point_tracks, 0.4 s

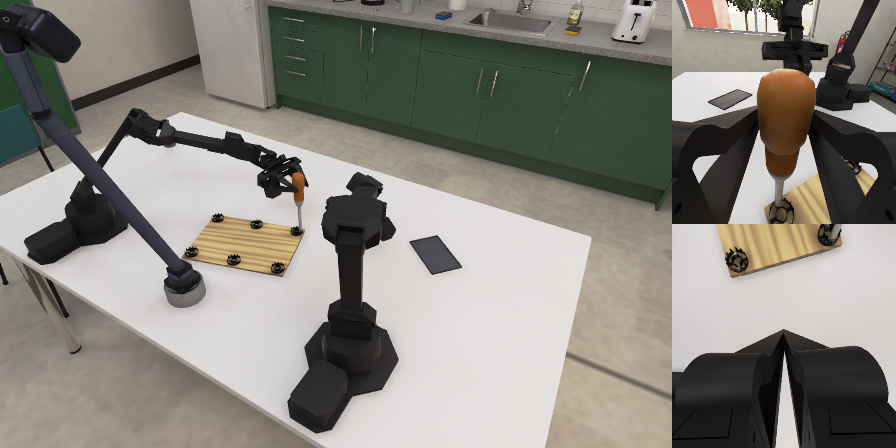R 4 33 1175, -39 60 70, 44 -55 71, 0. L -101 -104 1257, 71 55 -44, -69 44 -57, 37. Camera 1633, 0 -79 -62
0: (355.1, 207.3, 1.091)
1: (334.7, 237.3, 1.168)
2: (338.0, 233.1, 1.182)
10: (272.2, 165.9, 1.310)
11: (292.2, 190.4, 1.241)
12: (306.7, 182.6, 1.274)

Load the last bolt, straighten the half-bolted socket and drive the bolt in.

0: (355.0, 207.2, 1.091)
1: (334.6, 237.3, 1.168)
2: (337.9, 233.0, 1.182)
10: (272.4, 166.4, 1.311)
11: (292.9, 190.6, 1.244)
12: (306.2, 183.5, 1.273)
